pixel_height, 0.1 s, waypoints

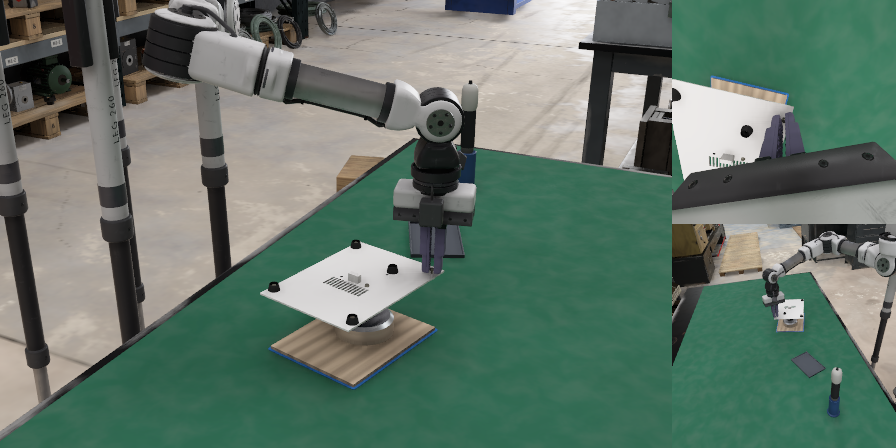R 136 556 1120, 0 100 0, 97 0 -23, 6. Base. Camera 670, 0 40 92, 100 1 0

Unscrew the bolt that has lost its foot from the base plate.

R431262114500395500494 B500500500
